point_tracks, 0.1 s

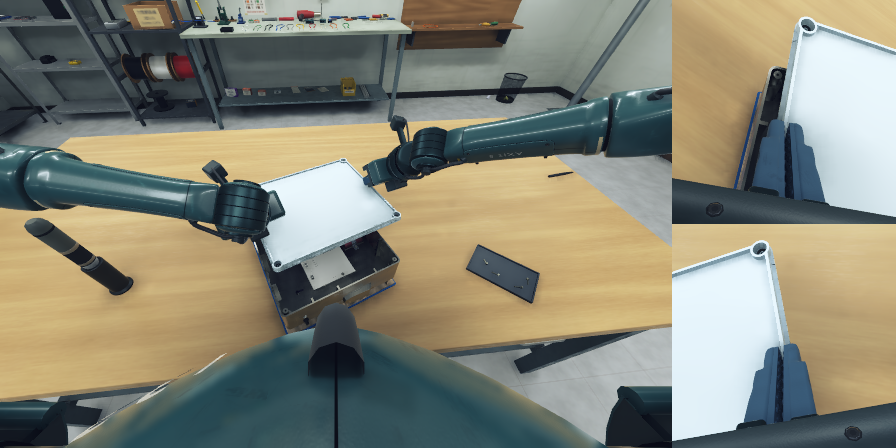R 84 -111 609, -37 7 93, 88 -29 37, 2. L -174 -12 517, -25 4 97, 88 -41 25, 2. Base. Head 0 48. Camera 530, 0 -67 -74
0: (397.6, 164.7, 0.498)
1: (364.8, 179.8, 0.605)
2: (372.1, 177.8, 0.613)
10: (248.5, 213.3, 0.401)
11: (258.7, 215.5, 0.520)
12: (248.6, 219.7, 0.514)
base: (0.000, 0.000, 0.000)
head: (0.000, 0.836)

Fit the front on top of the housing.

0: (398.3, 164.5, 0.497)
1: (365.7, 179.4, 0.604)
2: (372.3, 177.6, 0.612)
10: (248.1, 213.3, 0.400)
11: (258.0, 215.6, 0.518)
12: (248.8, 219.4, 0.513)
base: (0.002, -0.030, 0.063)
